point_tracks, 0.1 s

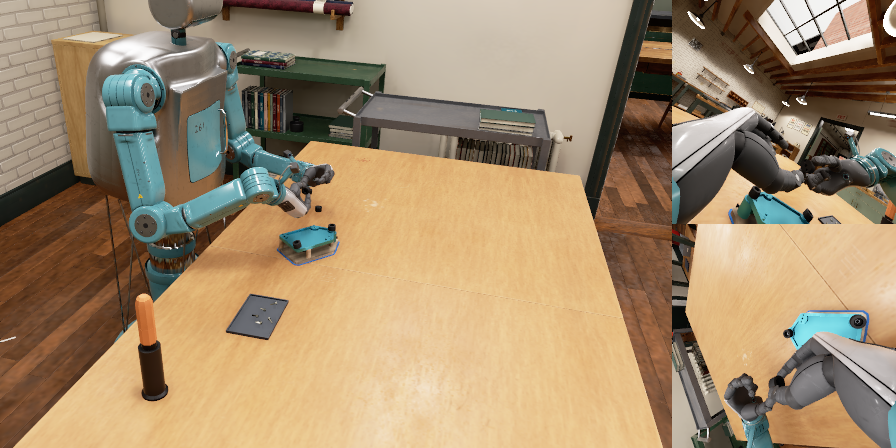R -83 -87 1557, 25 -43 87, 38 87 32, 7, tips 15 32 125, 15 62 126, 6 45 62. L -65 -114 1615, -26 44 -86, -89 23 39, 25, tips 15 -19 124, 15 -75 125, 6 -43 74. Base. Camera 783, 4 -89 -45
0: (289.8, 208.9, 1.453)
1: (302.1, 186.1, 1.552)
2: (306.0, 195.0, 1.561)
3: (0.015, 0.032, 0.125)
4: (0.015, 0.062, 0.126)
5: (0.006, 0.045, 0.062)
10: (323.7, 166.9, 1.718)
11: (304.7, 184.1, 1.624)
12: (318.7, 180.0, 1.606)
13: (0.015, -0.019, 0.124)
14: (0.015, -0.075, 0.125)
15: (0.006, -0.043, 0.074)
base: (0.000, 0.000, 0.000)

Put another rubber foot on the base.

0: (293.3, 208.8, 1.450)
1: (302.6, 187.0, 1.553)
2: (306.0, 193.4, 1.559)
3: (0.016, 0.043, 0.122)
4: (0.017, 0.050, 0.123)
10: (326.7, 165.0, 1.733)
11: (306.8, 184.6, 1.645)
12: (320.4, 180.8, 1.625)
14: (0.015, -0.074, 0.125)
15: (0.006, -0.044, 0.074)
